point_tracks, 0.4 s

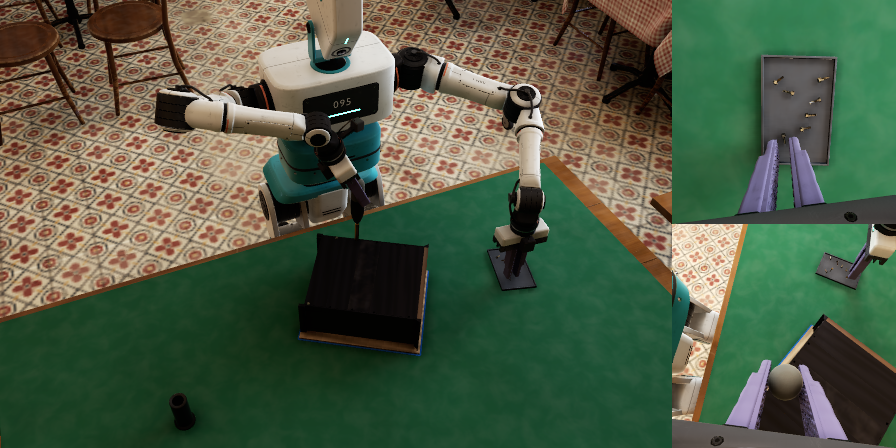R 61 -71 1649, 40 53 75, 37 66 -66, 33. L 471 128 1781, 2 71 70, 96 -21 19, 14. Base. Camera 2160, -2 -70 -71
0: (340.6, 165.9, 1.559)
1: (355.3, 187.9, 1.667)
2: (363.8, 201.4, 1.631)
10: (518.5, 239.7, 1.697)
11: (516.6, 269.4, 1.784)
12: (505.0, 272.3, 1.778)
base: (0.000, 0.000, 0.000)

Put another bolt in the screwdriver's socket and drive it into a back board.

0: (340.5, 167.1, 1.562)
1: (357.8, 193.1, 1.659)
2: (361.1, 198.3, 1.645)
10: (521.0, 241.0, 1.682)
11: (518.8, 271.6, 1.768)
12: (508.2, 274.2, 1.762)
